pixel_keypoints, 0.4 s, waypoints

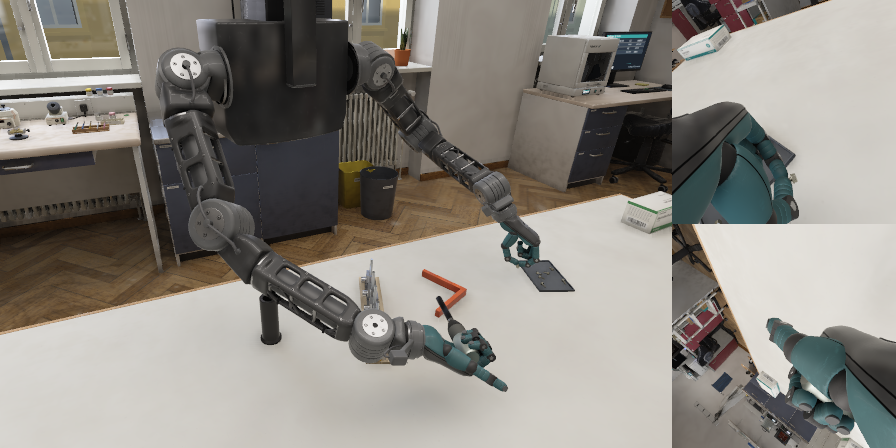R 282 192 731, 87 -47 -15, 49 81 32, 0, tips 65 95 80, 21 34 68, 4 31 61, -11 33 67. L 489 114 1155, -6 93 35, -91 -20 35, 0, tips 18 -40 106, 19 -54 108, 6 -44 68, -10 -42 61. Base. Camera 685, 1 -89 -46

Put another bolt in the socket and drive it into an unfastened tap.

R600709500661660500665673500t498501500i500502493m500504496r500502494 L669506457654571451662573453t500499499i500502499m500500500r500500500 B500500500
